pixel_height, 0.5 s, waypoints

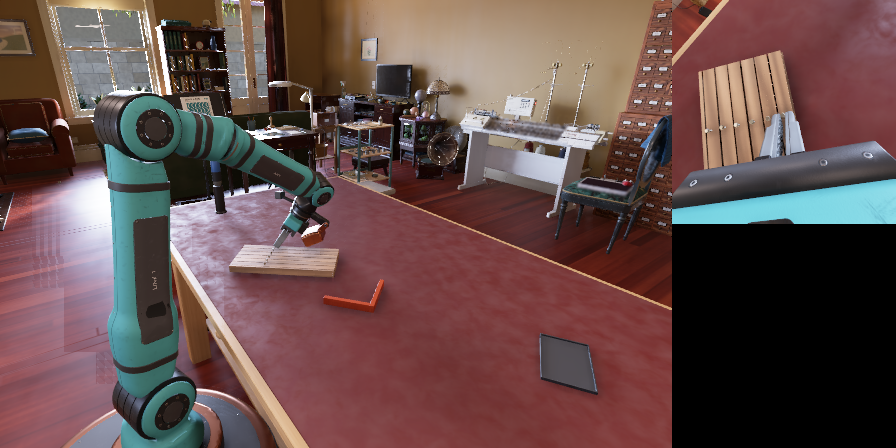R -186 536 1136, -57 82 6, 11 0 99, 6. Base. Camera 578, 0 38 92, 100 0 0

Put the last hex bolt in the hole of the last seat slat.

R277242042500500500499 B500500500
